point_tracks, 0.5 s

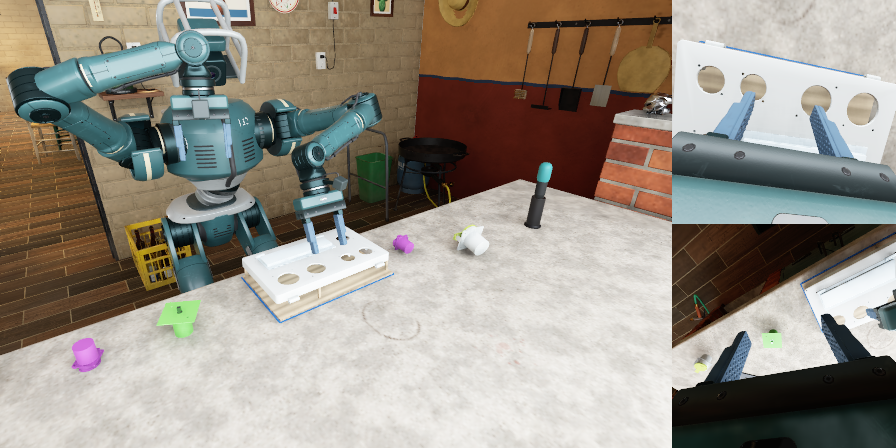R -284 -154 841, 0 93 36, 95 -12 31, 84. L -16 48 905, 23 97 9, -84 24 -48, 66. Base. Camera 530, -1 -90 -43
0: (198.0, 94.4, 0.798)
1: (179.5, 153.7, 0.825)
2: (229.3, 150.9, 0.857)
10: (316.2, 193.4, 0.894)
11: (312.0, 248.3, 0.884)
12: (343.3, 238.5, 0.926)
base: (0.000, 0.000, 0.000)

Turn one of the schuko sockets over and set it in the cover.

0: (212.8, 147.9, 0.800)
1: (195.5, 202.4, 0.834)
2: (228.7, 206.8, 0.820)
10: (315.3, 180.7, 0.882)
11: (311.0, 236.2, 0.872)
12: (342.7, 226.8, 0.914)
